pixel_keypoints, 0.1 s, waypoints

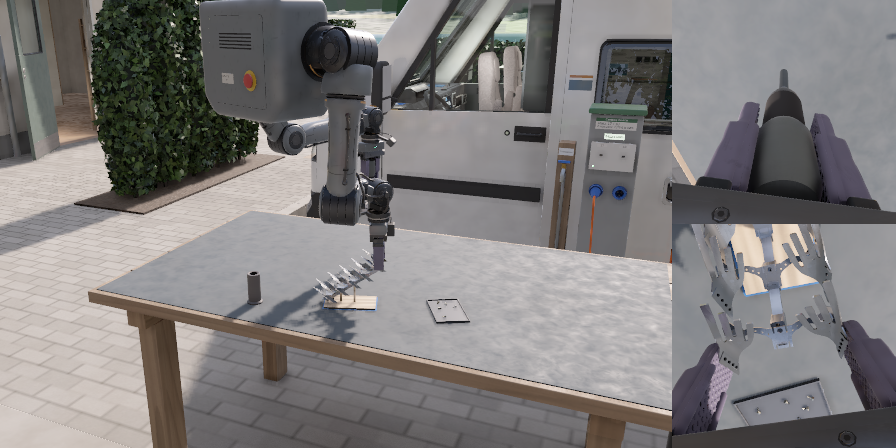R 128 106 1849, 4 95 30, 11 -30 95, 83. L 120 -169 2215, 1 95 31, -75 21 -63, 37. Base. Camera 820, -1 -95 -31

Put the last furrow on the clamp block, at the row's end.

R539496502541563504543546499 L533377500531427505535426495 B500500500
